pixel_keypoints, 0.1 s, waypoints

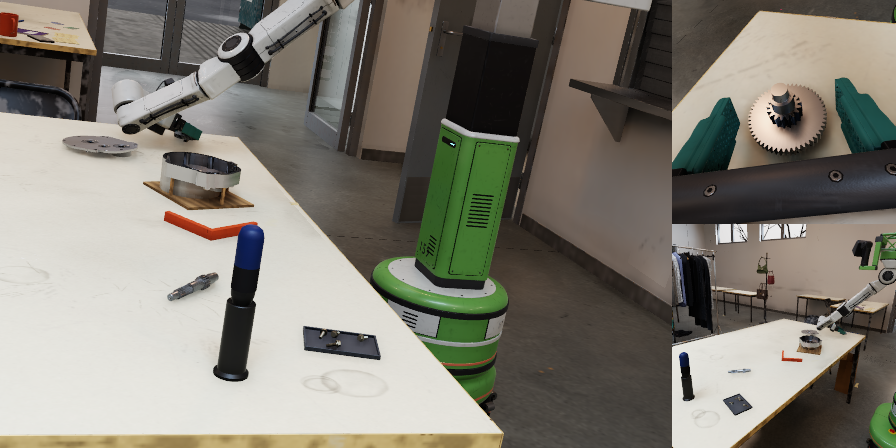R -415 -260 2582, 55 29 78, 72 30 -62, 84. Base. Camera 553, 17 -95 -27

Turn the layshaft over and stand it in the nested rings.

R320338501339356501362369501 B500500500
